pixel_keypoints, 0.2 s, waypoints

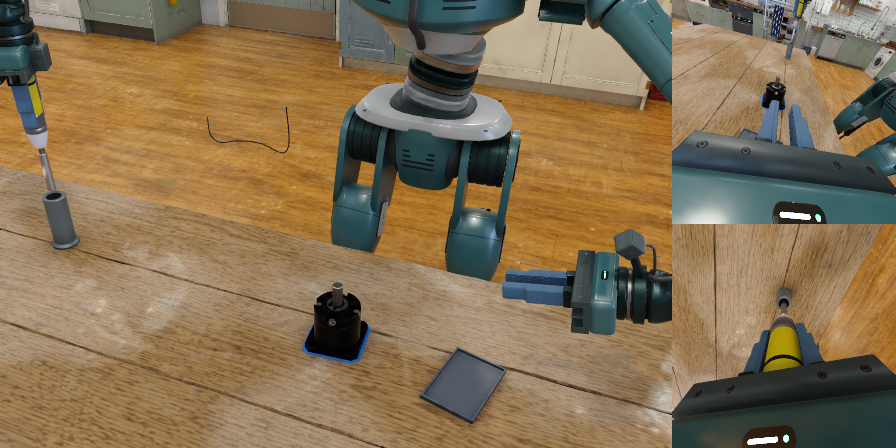R -491 -176 1040, -1 84 54, -14 -54 83, 34. L 227 77 818, -91 -4 41, 38 -50 78, 16. Base. Camera 676, 1 -84 -55

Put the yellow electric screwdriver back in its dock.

R180232503196349508202334498 L777601500 B500500500
